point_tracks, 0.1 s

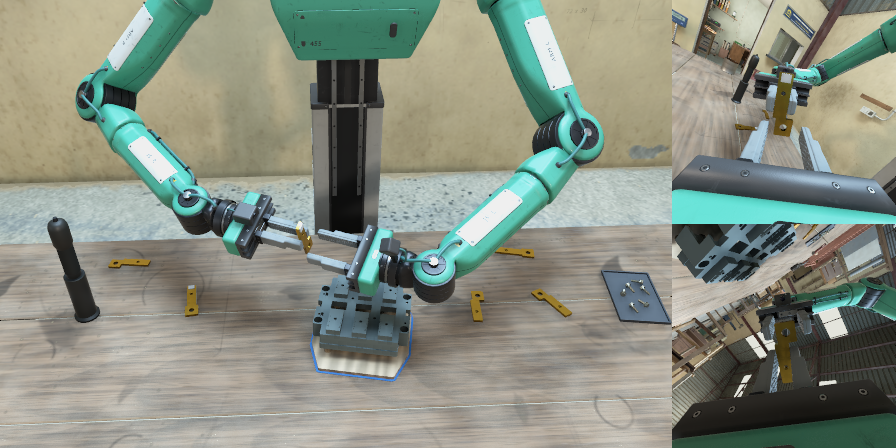R -65 24 1065, 93 24 -29, 35 -79 50, 17. L -29 41 1084, -92 -22 31, 36 -79 49, 42. Camera 864, 0 -80 -60
0: (236.9, 220.7, 1.099)
1: (293.6, 245.5, 1.055)
2: (301.8, 228.3, 1.074)
10: (382.9, 262.7, 1.047)
11: (325.1, 232.2, 1.100)
12: (312.2, 260.5, 1.069)

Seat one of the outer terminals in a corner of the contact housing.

0: (236.8, 220.6, 1.099)
1: (295.3, 241.4, 1.060)
2: (299.8, 232.1, 1.070)
10: (375.2, 261.6, 1.050)
11: (318.1, 231.3, 1.103)
12: (304.9, 259.4, 1.073)
